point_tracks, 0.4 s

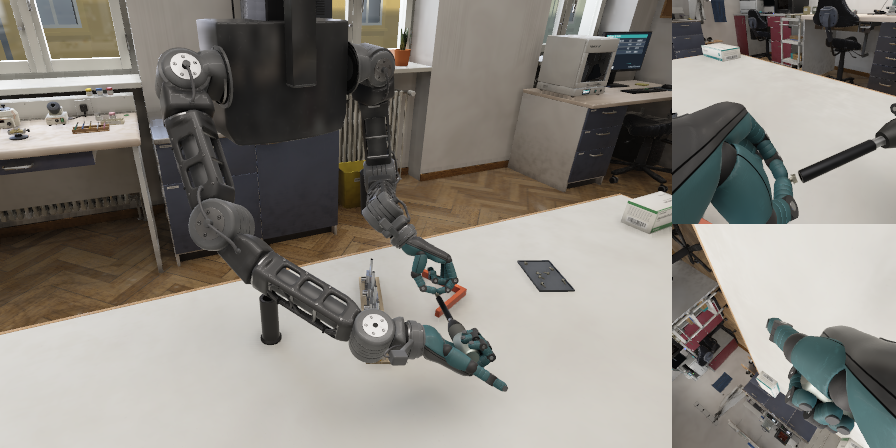R 282 192 731, 87 -47 -15, 49 81 32, 0, tips 65 95 80, 21 34 68, 4 31 61, -11 33 67. L 220 158 937, 6 99 -12, -99 7 10, 0, tips 18 -40 106, 19 -54 108, 6 -44 68, -10 -42 61. Base. Camera 685, 1 -89 -46
0: (436.8, 365.2, 0.750)
1: (498.5, 331.3, 0.728)
2: (502.8, 339.9, 0.734)
3: (0.065, 0.095, 0.080)
4: (0.021, 0.034, 0.068)
5: (0.004, 0.031, 0.061)
6: (-0.011, 0.033, 0.067)
10: (431.4, 240.5, 0.951)
11: (431.3, 295.5, 0.938)
12: (440.6, 295.1, 0.936)
13: (0.018, -0.040, 0.106)
14: (0.019, -0.054, 0.108)
15: (0.006, -0.044, 0.068)
16: (-0.010, -0.042, 0.061)
base: (0.000, 0.000, 0.000)

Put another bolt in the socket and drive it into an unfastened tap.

0: (437.0, 364.9, 0.749)
1: (498.9, 331.3, 0.728)
2: (503.2, 339.8, 0.734)
3: (0.063, 0.096, 0.080)
4: (0.022, 0.036, 0.062)
5: (0.005, 0.035, 0.057)
6: (-0.012, 0.035, 0.061)
10: (428.8, 240.9, 0.949)
11: (431.4, 296.0, 0.936)
12: (440.7, 295.1, 0.934)
13: (0.018, -0.044, 0.104)
14: (0.019, -0.051, 0.107)
15: (0.006, -0.044, 0.065)
16: (-0.010, -0.043, 0.058)
